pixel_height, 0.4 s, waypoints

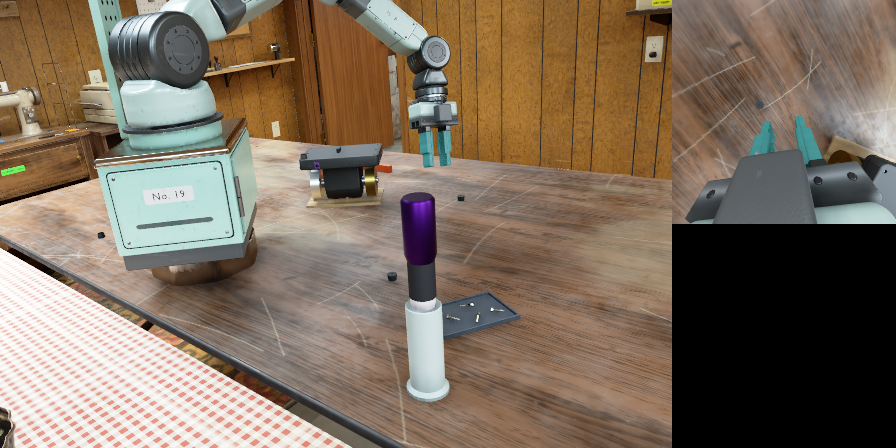R 185 320 1190, -1 95 -30, -89 -14 -42, 32. Camera 408, -4 35 94, 99 10 0

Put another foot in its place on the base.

R457177047512526487500
